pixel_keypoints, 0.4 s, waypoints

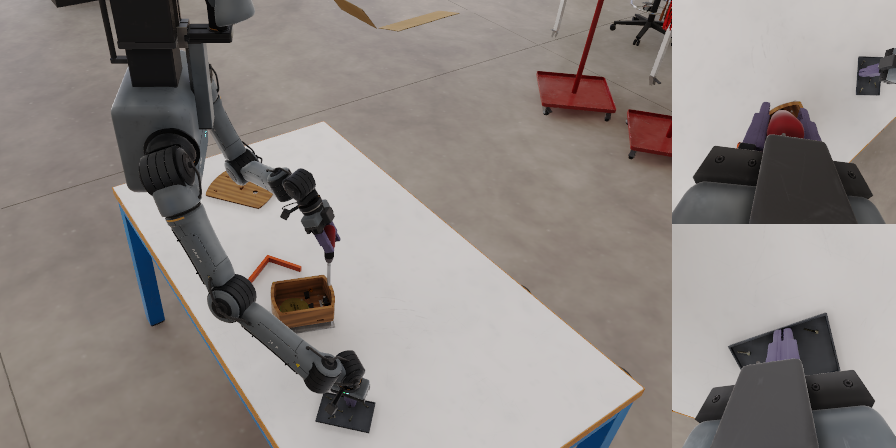R 44 483 1761, 7 60 79, 93 26 -28, 2. L -12 55 1847, 42 79 46, -37 61 -70, 39. Base. Camera 2277, 3 -77 -64

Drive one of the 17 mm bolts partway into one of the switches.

R513719497513746496518749497 L477478501494530508497523493
